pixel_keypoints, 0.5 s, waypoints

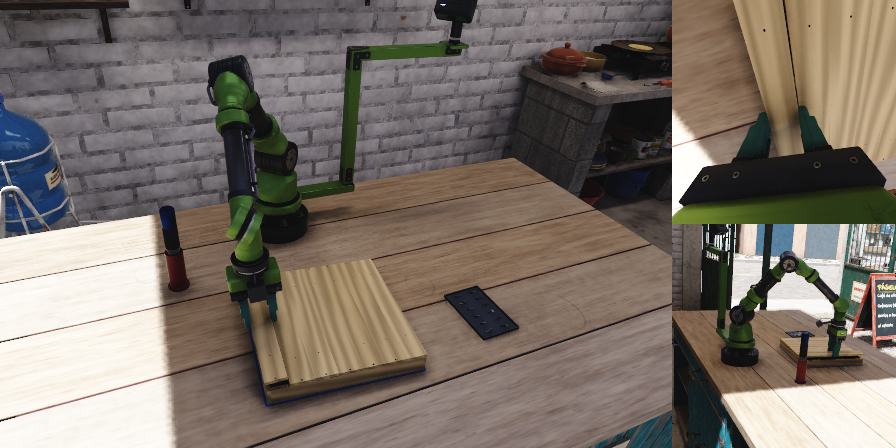R -150 181 958, 3 82 57, 95 -19 23, 40. Camera 751, 5 -84 -55

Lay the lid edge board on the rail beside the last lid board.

R416570504418641508430636499
